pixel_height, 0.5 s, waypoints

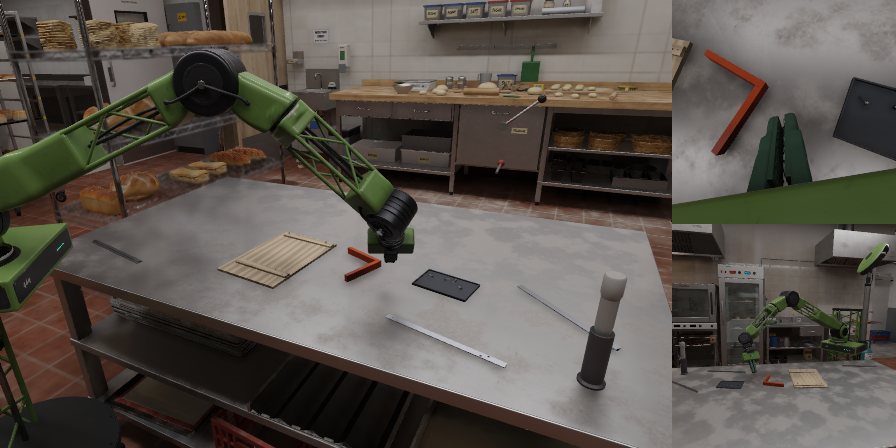R 128 544 1068, 6 78 62, 100 -1 -9, 5. Base. Camera 601, -1 38 93, 100 3 0

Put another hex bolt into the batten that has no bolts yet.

R320251063457499504495
